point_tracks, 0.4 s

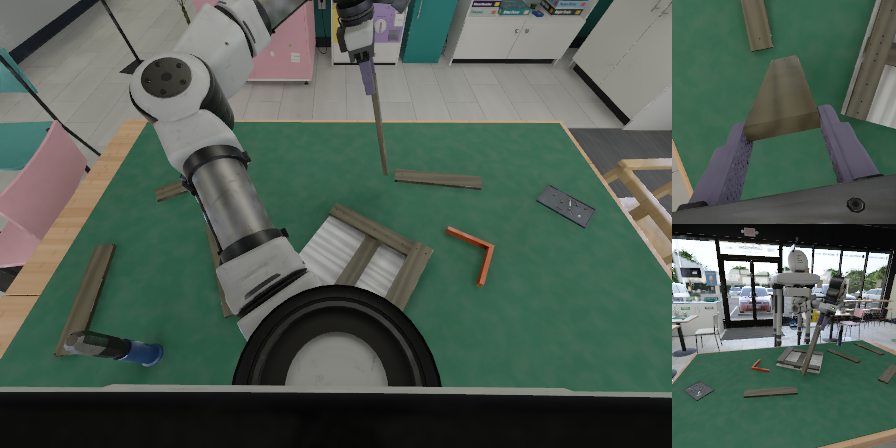R 77 -321 583, 30 53 79, -9 84 -53, 51. Base. Camera 673, 0 -53 -85
0: (357.0, 18.0, 0.487)
1: (369.7, 71.3, 0.601)
2: (368.9, 89.0, 0.564)
base: (0.000, 0.000, 0.000)

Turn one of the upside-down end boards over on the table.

0: (336.5, 46.9, 0.514)
1: (360.1, 82.5, 0.624)
2: (368.9, 99.1, 0.588)
